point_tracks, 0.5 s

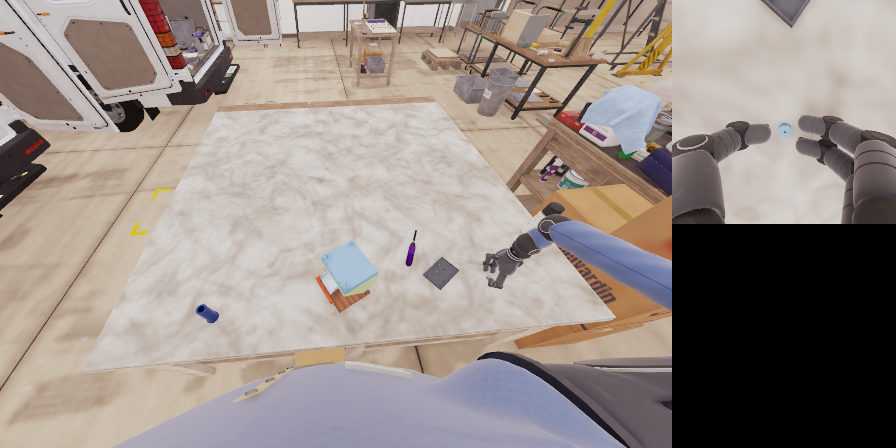R 687 233 1005, 0 62 79, 29 -75 59, 30, tips 0 -27 159, 15 25 160, -15 26 160. Base. Head -4 51. Camera 959, -1 -62 -78
0: (503.9, 262.0, 0.911)
1: (488.7, 279.9, 0.990)
2: (487.4, 270.0, 1.020)
3: (0.000, -0.027, 0.159)
4: (0.015, 0.025, 0.160)
5: (-0.015, 0.026, 0.160)
base: (0.000, 0.000, 0.000)
head: (-0.066, 0.896)

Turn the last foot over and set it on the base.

0: (502.8, 262.6, 0.915)
1: (487.8, 280.3, 0.995)
2: (486.6, 270.5, 1.024)
3: (0.000, -0.026, 0.159)
5: (-0.015, 0.025, 0.160)
